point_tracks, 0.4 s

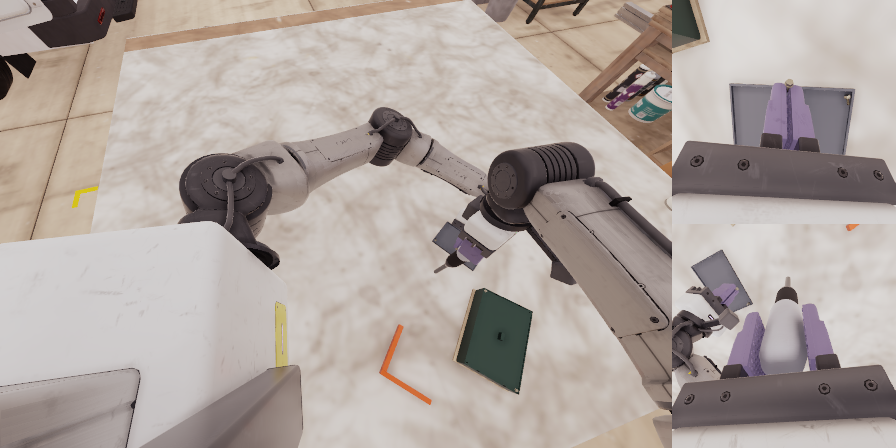R 262 43 412, 12 58 81, -82 51 -25, 34. L 374 62 670, -20 81 55, -61 -54 58, 2. Base. Camera 1454, 0 -42 -91
0: (511.1, 203.8, 0.315)
1: (487.3, 238.3, 0.419)
2: (467.6, 254.2, 0.405)
10: (482.8, 209.9, 0.604)
11: (456.7, 241.5, 0.677)
12: (463.5, 245.9, 0.664)
base: (0.000, 0.000, 0.000)

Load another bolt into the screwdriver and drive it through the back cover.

0: (511.9, 203.7, 0.315)
1: (484.1, 241.1, 0.416)
2: (471.9, 250.9, 0.407)
10: (459.7, 204.2, 0.639)
11: (443.7, 242.9, 0.666)
12: (452.1, 245.2, 0.657)
